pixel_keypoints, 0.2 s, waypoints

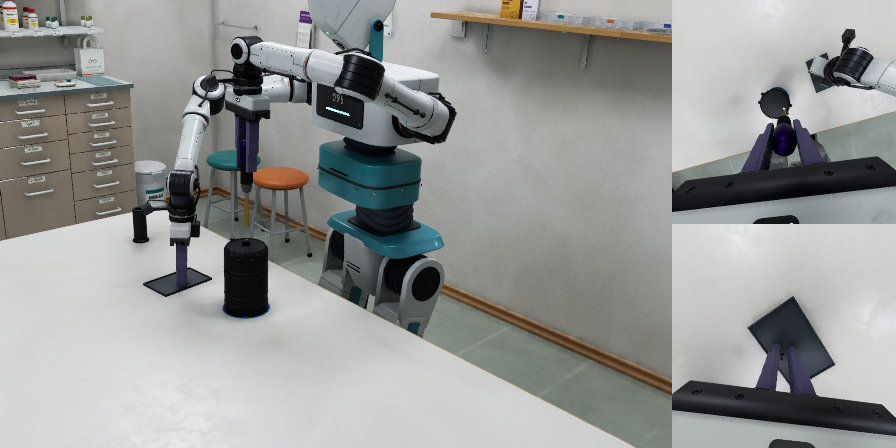R -398 143 1842, -7 94 34, -12 -35 93, 16. L -207 -138 1651, -6 94 34, -57 -31 76, 35. Base. Camera 805, 4 -94 -35

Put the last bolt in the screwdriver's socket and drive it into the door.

R346516500345586498347575502 L411334500408408492412411508 B500500500
